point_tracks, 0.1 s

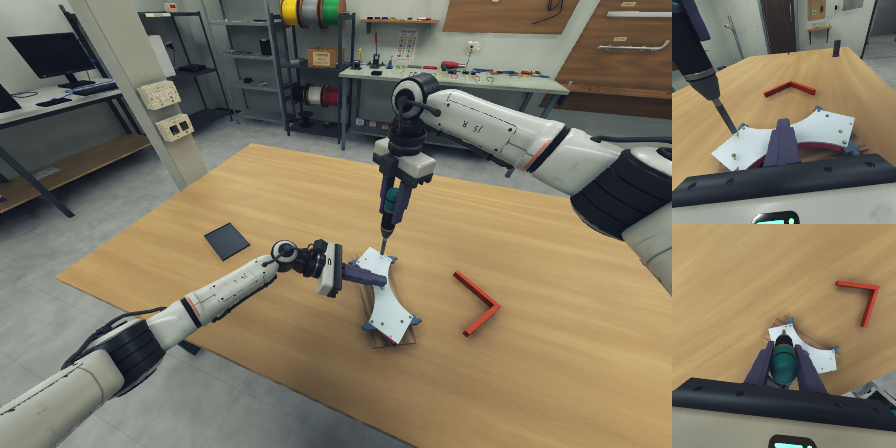R 135 -27 554, 1 72 69, 50 59 -63, 36. L 117 149 587, 93 28 23, -3 69 -72, 0. Base. Head 0 44. Camera 574, 0 -72 -69
0: (398.7, 169.0, 0.472)
1: (382.3, 206.0, 0.572)
2: (397.3, 218.9, 0.537)
10: (337.2, 269.2, 0.559)
11: (380.2, 283.3, 0.580)
12: (379.3, 276.6, 0.594)
base: (0.000, 0.000, 0.000)
head: (-0.002, 0.766)

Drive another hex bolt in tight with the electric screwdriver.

0: (398.9, 168.4, 0.471)
1: (387.0, 209.6, 0.560)
2: (392.3, 214.1, 0.547)
10: (336.9, 270.2, 0.562)
11: (379.4, 284.6, 0.583)
12: (378.5, 278.0, 0.598)
